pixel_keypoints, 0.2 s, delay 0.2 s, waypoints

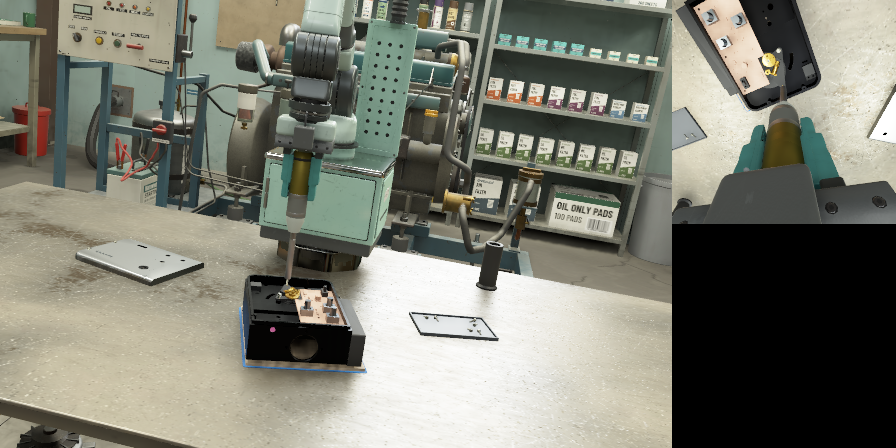R -63 -56 1210, -14 96 26, -99 -15 3, 34. Camera 501, 14 -96 -26

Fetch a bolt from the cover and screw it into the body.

R471345500475454500450448500
